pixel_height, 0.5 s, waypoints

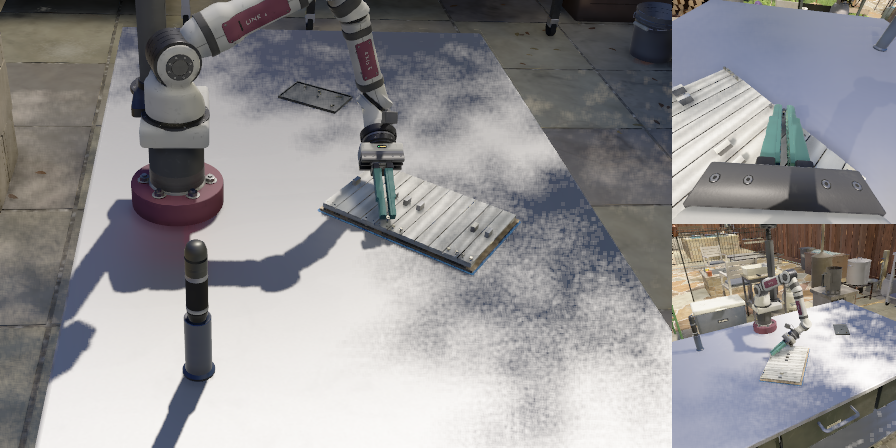R 152 881 1358, 11 47 -88, -99 1 -12, 6. Camera 925, 4 56 83, 100 -7 0

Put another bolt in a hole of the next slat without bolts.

R386213039500500500494
